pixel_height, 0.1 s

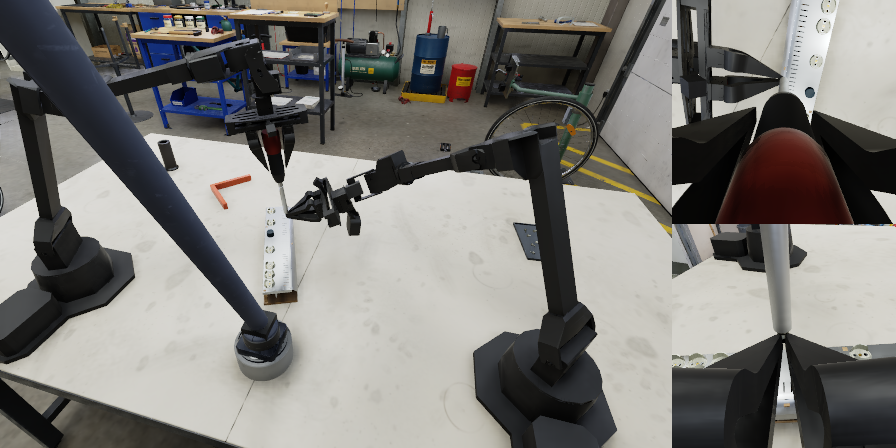R -97 453 629, -92 37 -12, -13 0 99, 2. L -120 320 627, 8 100 0, -97 8 -23, 34. Camera 571, 0 60 80, 100 -1 0

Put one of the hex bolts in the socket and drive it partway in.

R291214118500500500498 L275162251501513500490
